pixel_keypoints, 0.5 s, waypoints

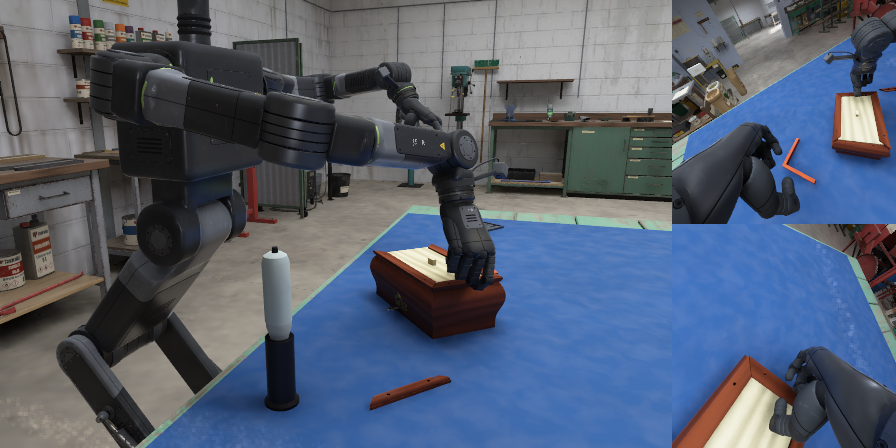R 221 99 876, -13 87 48, 36 50 -79, 16, tips 17 25 106, 17 69 108, 6 43 74, -10 41 65, -21 40 59. L 203 -173 1220, -13 99 1, -86 -12 50, 21, tips 17 -22 106, 17 -72 107, 6 -44 74, -10 -40 66, -21 -39 60. Base. Camera 401, -1 -97 -24

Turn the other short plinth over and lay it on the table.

R635459492611541495623561490t500500500i500500500m500500500r500500502l500500500 L589319501573392501591393498t500500499i500500500m500500500r500500499l500500500 B500499500
